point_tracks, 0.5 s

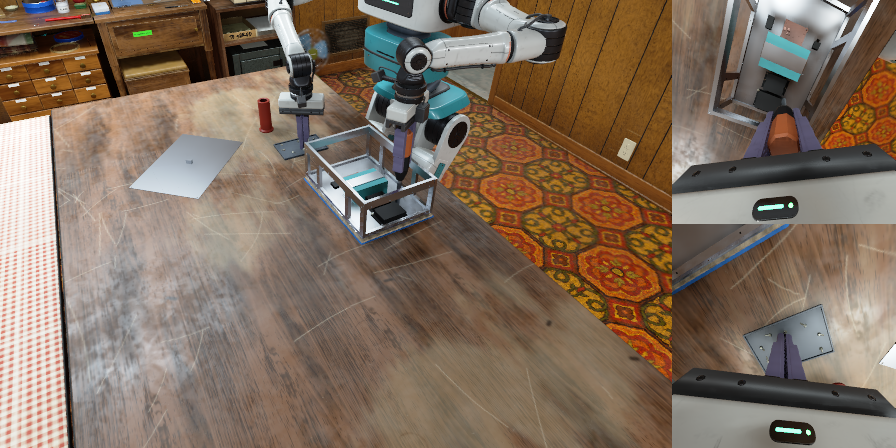R -99 -248 1442, 0 72 69, -100 -5 5, 2. L 160 -148 1117, 0 76 64, 51 -55 66, 34. Base. Camera 1522, 0 -76 -65
0: (301.2, 109.3, 1.359)
1: (306.7, 143.7, 1.442)
2: (299.8, 143.4, 1.443)
10: (405.9, 116.3, 1.040)
11: (405.6, 156.5, 1.135)
12: (396.3, 167.0, 1.099)
base: (0.000, 0.000, 0.000)

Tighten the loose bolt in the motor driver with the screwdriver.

0: (300.1, 93.0, 1.329)
1: (307.9, 131.1, 1.401)
2: (301.4, 131.6, 1.401)
10: (406.9, 109.2, 1.029)
11: (405.4, 151.3, 1.121)
12: (397.7, 159.7, 1.092)
